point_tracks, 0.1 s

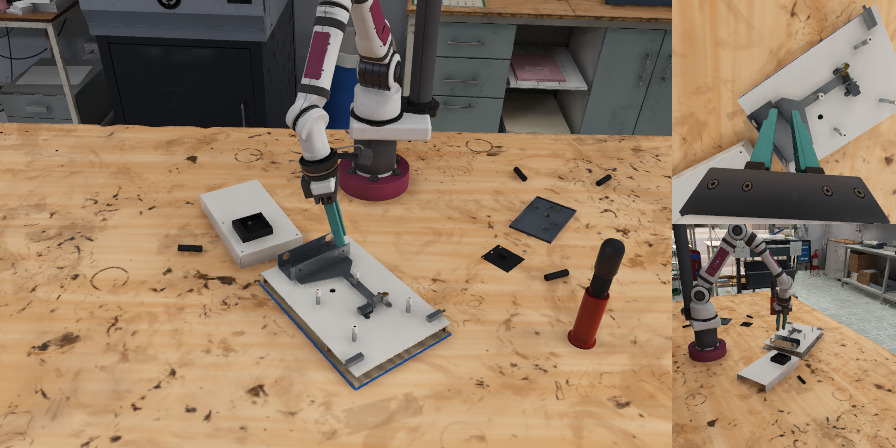R 8 20 1177, 23 81 54, -6 56 -82, 19. Camera 815, 0 -80 -60
0: (323.9, 180.2, 1.113)
1: (339.6, 227.8, 1.194)
2: (338.4, 239.8, 1.161)

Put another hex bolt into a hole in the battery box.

0: (346.2, 186.8, 1.108)
1: (365.8, 231.7, 1.190)
2: (368.0, 243.6, 1.157)
